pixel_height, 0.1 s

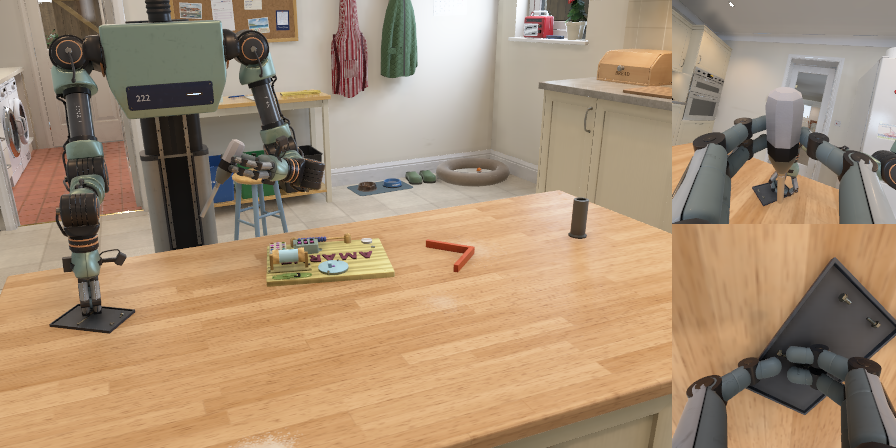R -566 614 1180, -4 100 -7, 41 -5 -91, 4, tips 0 -11 129, 12 10 131, -12 10 131. L -252 319 1336, -72 -33 -61, -58 -18 79, 27, tips 0 22 144, 12 -23 146, -12 -22 146. Base. Camera 617, -1 34 94, 100 4 0

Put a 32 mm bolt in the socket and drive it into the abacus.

R091311002500500500496t500505500i500495500m500495500 L230159299500500500485t500469485i500525490m500525490 B500500500
